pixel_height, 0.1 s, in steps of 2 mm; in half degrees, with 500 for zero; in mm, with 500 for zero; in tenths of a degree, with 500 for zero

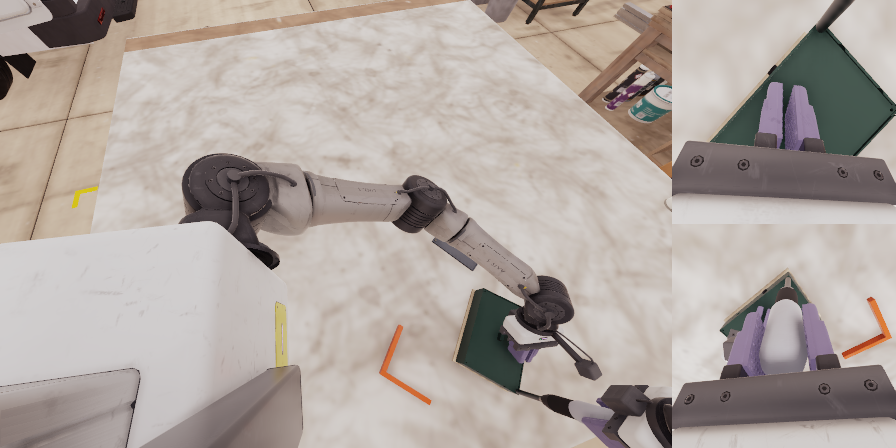R 429 450 -133, 11 98 -19, -83 -1 -56, 34. L 444 620 -52, 6 78 -62, -100 0 -10, 8. Base. Camera 1455, 0 91 42, 100 0 0

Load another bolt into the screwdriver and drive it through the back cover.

R605421500500500500479 L519351417500500500501
